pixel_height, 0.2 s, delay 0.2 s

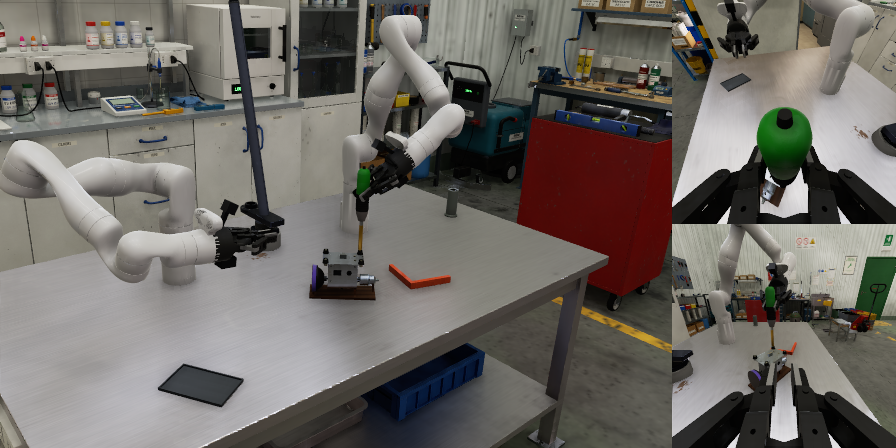R -141 552 1330, 76 9 64, 64 0 -77, 16. L 93 519 1588, -75 56 -36, -43 0 90, 34. Camera 804, 1 36 93, 100 -4 0

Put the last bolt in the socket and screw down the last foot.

R264236252500500500500 L364190286501500500466
